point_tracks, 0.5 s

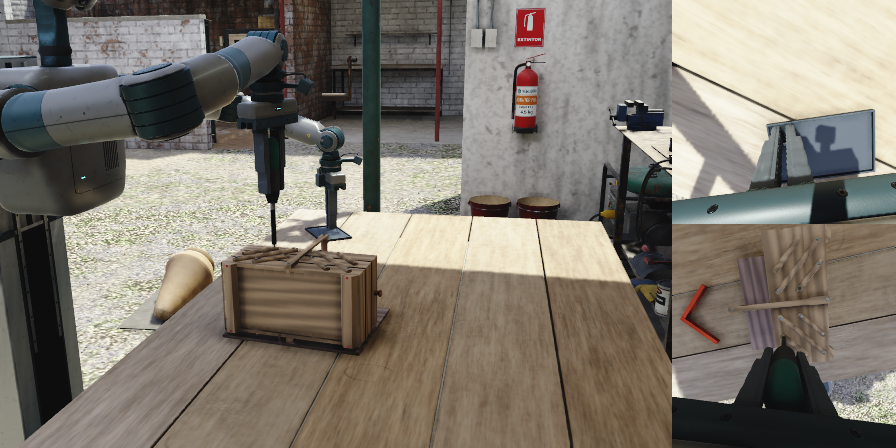R -127 -76 1353, 2 96 27, -55 23 -80, 32. L -14 0 2097, 1 96 27, 36 24 -90, 7. Base. Camera 1329, -2 -96 -26
0: (267.7, 123.6, 1.321)
1: (278.6, 182.1, 1.374)
2: (262.0, 187.1, 1.332)
10: (330.1, 184.7, 2.065)
11: (332.2, 224.1, 2.085)
12: (329.0, 222.0, 2.109)
base: (0.000, 0.000, 0.000)

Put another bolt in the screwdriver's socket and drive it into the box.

0: (267.6, 125.6, 1.321)
1: (276.9, 184.4, 1.371)
2: (263.4, 188.5, 1.336)
10: (330.1, 184.7, 2.065)
11: (332.3, 224.2, 2.084)
12: (329.0, 221.9, 2.110)
